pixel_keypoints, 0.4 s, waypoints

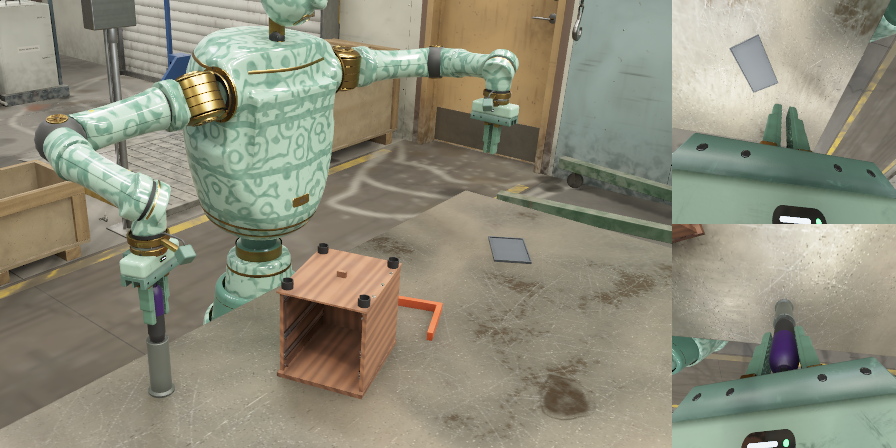R -314 153 1234, -1 92 39, -34 36 -87, 30. L 402 -197 1843, -3 92 40, -77 -28 57, 8. Base. Camera 809, 3 -92 -40

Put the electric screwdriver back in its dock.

R314534498332612507307642489 L658318500646384501659389499 B500500500
